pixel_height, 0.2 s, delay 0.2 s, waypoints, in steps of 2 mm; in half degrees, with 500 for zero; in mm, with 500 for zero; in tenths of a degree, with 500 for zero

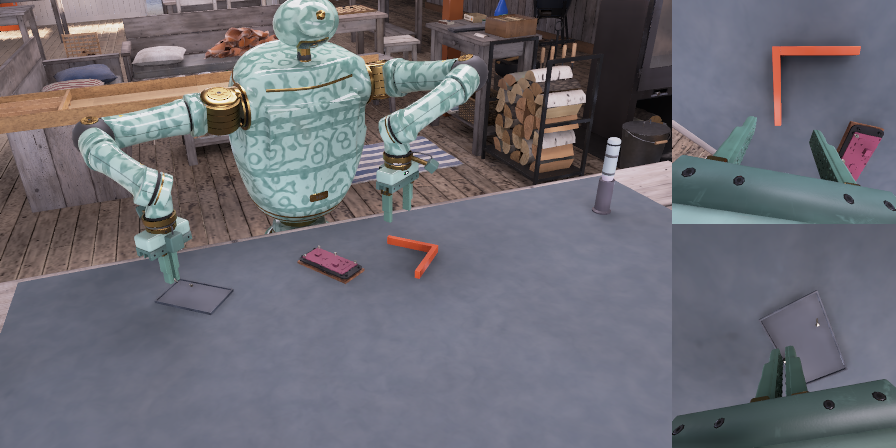R -392 675 1065, 0 100 -1, 57 1 82, 6. L 121 639 1264, 0 100 1, -65 0 -76, 68. Base. Camera 1503, -2 47 88, 100 5 0

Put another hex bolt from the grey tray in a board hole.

R167256438501500500497 L397210432500500501501 B500500500
